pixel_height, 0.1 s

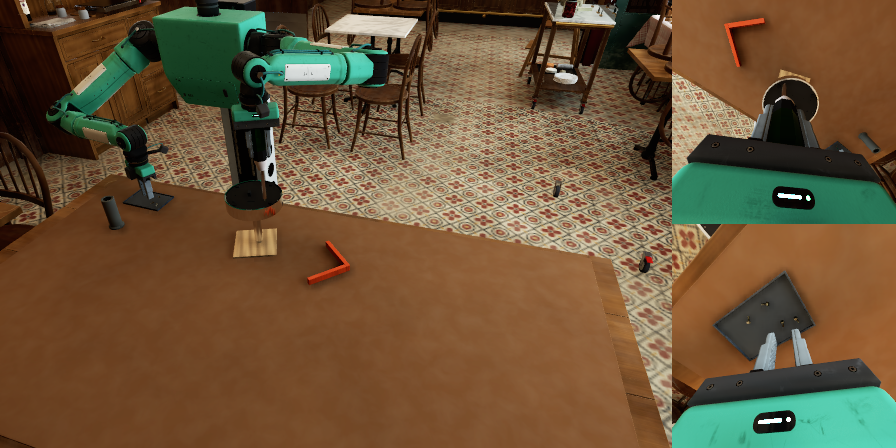R -654 814 1305, -1 100 0, 74 1 -67, 24. L -197 517 1035, 0 100 0, -98 0 -20, 33. Base. Camera 864, 0 59 81, 100 0 0

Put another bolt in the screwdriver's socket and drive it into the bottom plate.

R146192050 L258153338500500500468 B500500500
